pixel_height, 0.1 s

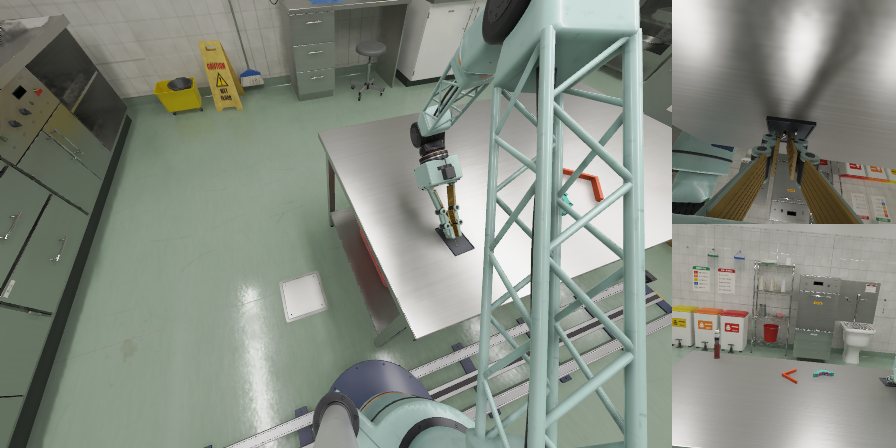R 393 637 406, 27 57 -78, 94 0 33, 13. Base. Head 38 56. Camera 666, 0 83 56, 100 0 0

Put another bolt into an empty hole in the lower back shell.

R451230027500500500487 B500500500
